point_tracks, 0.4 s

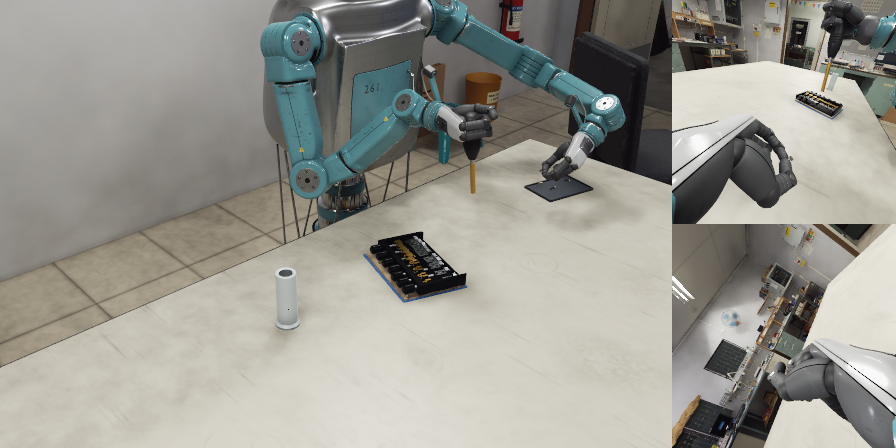R 331 -206 1442, 96 -6 -27, -17 65 -74, 0, tips 36 63 103, 19 34 72, 5 33 71. L 492 -117 1740, -73 53 44, 10 -55 83, 0, tips 18 -41 105, 20 -54 107, 6 -45 63. Base. Camera 823, 0 -88 -48
0: (441.3, 124.6, 1.474)
1: (501.8, 116.4, 1.449)
2: (501.8, 121.8, 1.435)
3: (0.036, 0.063, 0.103)
4: (0.019, 0.034, 0.072)
5: (0.005, 0.033, 0.071)
10: (584.4, 145.6, 1.687)
11: (539.9, 172.3, 1.748)
12: (540.9, 176.4, 1.732)
13: (0.018, -0.041, 0.105)
14: (0.020, -0.054, 0.107)
15: (0.006, -0.045, 0.063)
base: (0.000, 0.000, 0.000)

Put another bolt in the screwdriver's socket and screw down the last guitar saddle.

0: (452.9, 120.9, 1.483)
1: (513.0, 111.0, 1.459)
2: (513.4, 116.9, 1.445)
3: (0.034, 0.065, 0.101)
4: (0.021, 0.044, 0.056)
5: (0.005, 0.044, 0.056)
10: (578.2, 148.2, 1.700)
11: (531.9, 174.4, 1.733)
12: (535.2, 178.8, 1.716)
13: (0.019, -0.046, 0.102)
14: (0.021, -0.048, 0.103)
